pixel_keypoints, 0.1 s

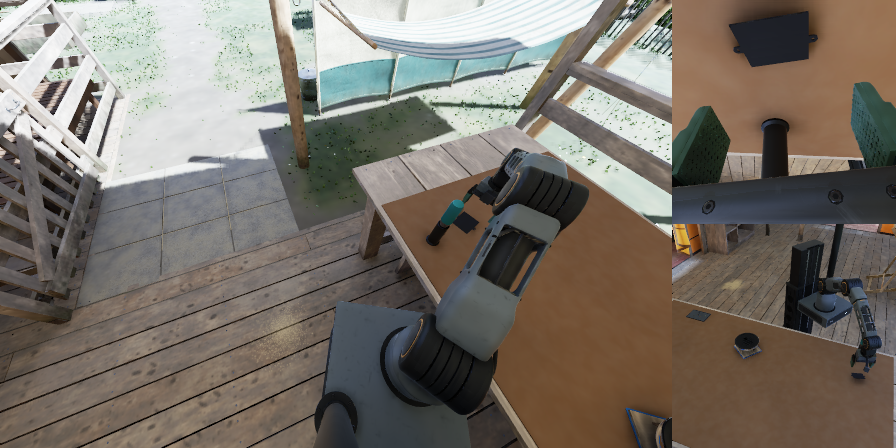R 500 -53 788, -11 63 77, 64 64 -43, 94. Base. Head 8 56. Camera 736, 0 -56 -83

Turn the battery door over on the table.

R666437496629462497658492496 B518500505
